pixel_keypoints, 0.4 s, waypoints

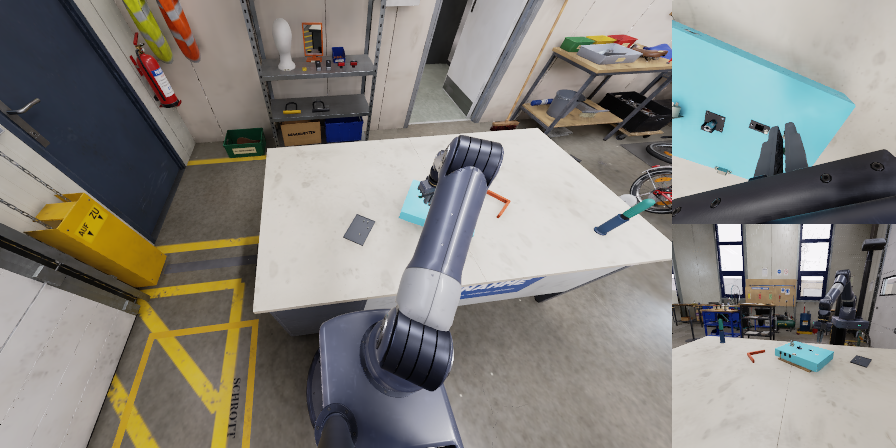R 389 -100 951, 8 49 87, -97 25 -6, 6. Base. Head -6 54. Camera 843, 0 -59 -81

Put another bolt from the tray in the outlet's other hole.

R614440515602463519599464520 B500500500
